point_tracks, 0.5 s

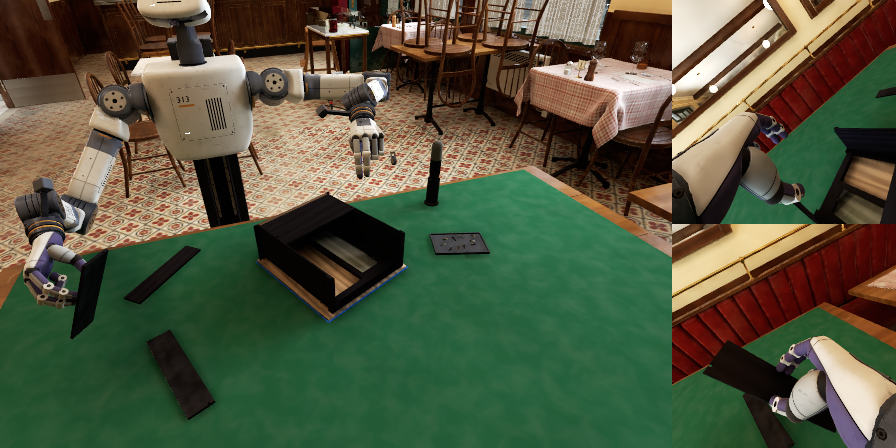R -478 119 737, 84 54 3, -31 54 -78, 36, tips 13 21 124, 24 70 125, 7 74 125, -10 43 56, -22 42 51. L 61 -123 942, 6 100 6, -2 -6 100, 70, tips 15 -5 124, 24 -89 125, 6 -89 125, -10 -40 66, -21 -39 60. Base. Camera 1441, -4 -83 -55
0: (24.5, 252.1, 0.733)
1: (92.0, 276.8, 0.759)
2: (67.6, 296.6, 0.716)
3: (0.013, 0.021, 0.124)
4: (0.024, 0.070, 0.125)
5: (0.007, 0.074, 0.125)
6: (-0.010, 0.043, 0.056)
7: (-0.022, 0.042, 0.051)
10: (357.6, 120.8, 0.935)
11: (358.9, 172.7, 0.987)
12: (362.1, 170.1, 0.897)
13: (0.015, -0.005, 0.124)
14: (0.024, -0.089, 0.125)
15: (0.006, -0.089, 0.125)
16: (-0.010, -0.040, 0.066)
17: (-0.021, -0.039, 0.060)
base: (0.000, 0.000, 0.000)

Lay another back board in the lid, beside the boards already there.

0: (39.5, 242.2, 0.749)
1: (104.6, 260.7, 0.764)
2: (88.9, 274.4, 0.731)
3: (0.017, 0.050, 0.115)
4: (0.022, 0.058, 0.122)
5: (0.006, 0.059, 0.120)
6: (-0.010, 0.043, 0.057)
10: (357.6, 120.8, 0.935)
11: (359.0, 172.8, 0.987)
12: (362.1, 170.1, 0.898)
13: (0.015, -0.004, 0.124)
14: (0.024, -0.090, 0.125)
15: (0.006, -0.090, 0.125)
17: (-0.021, -0.039, 0.059)
